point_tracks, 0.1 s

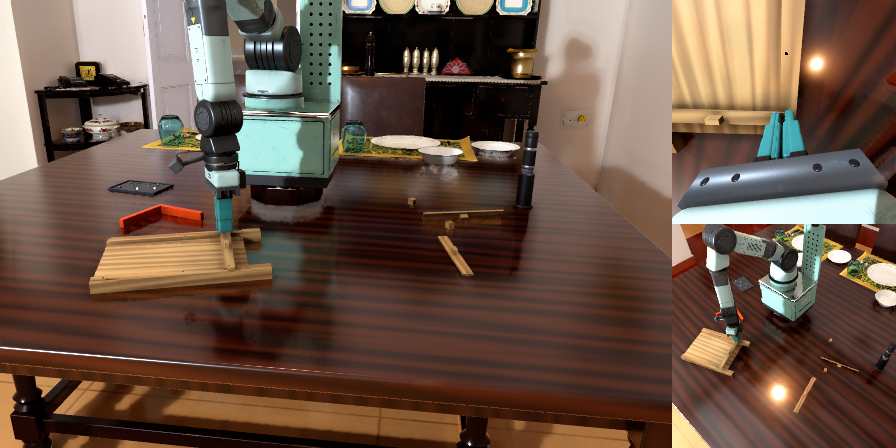R -233 2 1172, -1 95 32, -43 -29 86, 6. Camera 429, 1 -94 -33
0: (220.5, 167.8, 1.134)
1: (225.0, 225.9, 1.161)
2: (221.8, 222.2, 1.183)

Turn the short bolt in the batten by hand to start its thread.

0: (220.8, 168.1, 1.134)
1: (222.4, 226.3, 1.160)
2: (224.4, 222.3, 1.184)
